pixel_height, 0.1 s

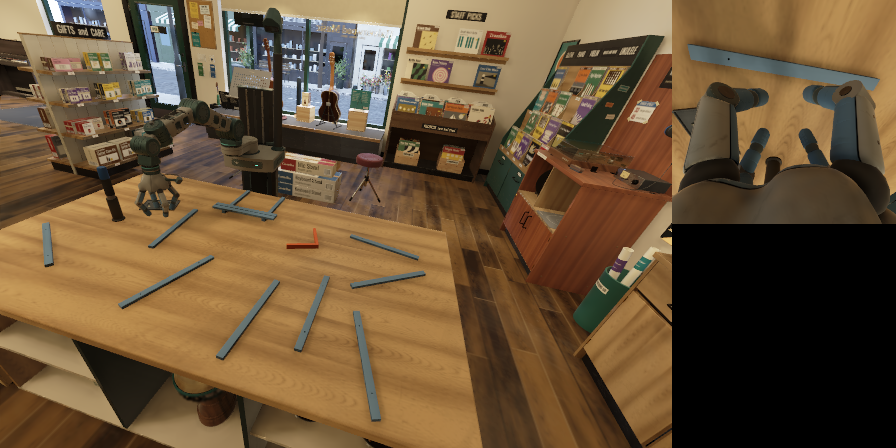R -667 613 1029, 0 100 -1, -68 0 -74, 67, tips 0 -40 157, 46 0 158, 0 45 158, -44 0 158. Base. Camera 695, 5 51 86, 99 -10 0

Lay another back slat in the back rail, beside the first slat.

R160208083500512500484t500506500i487500500m500488500r508500500
